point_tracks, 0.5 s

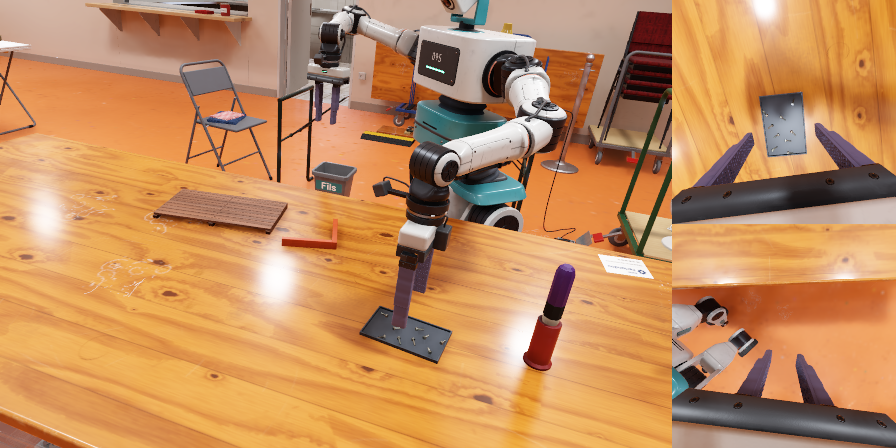R -33 -341 1578, -7 89 44, -86 -28 43, 44. L 133 139 870, -8 90 43, 42 -36 83, 112. Base. Camera 570, 7 -89 -44
0: (327.1, 80.0, 1.525)
1: (333.3, 119.7, 1.564)
2: (316.4, 116.0, 1.592)
10: (419.6, 241.6, 0.818)
11: (419.3, 283.5, 0.925)
12: (397.8, 320.2, 0.815)
base: (0.000, 0.000, 0.000)

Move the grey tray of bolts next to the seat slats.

10: (420.2, 241.9, 0.815)
11: (421.9, 282.9, 0.924)
12: (396.8, 321.1, 0.813)
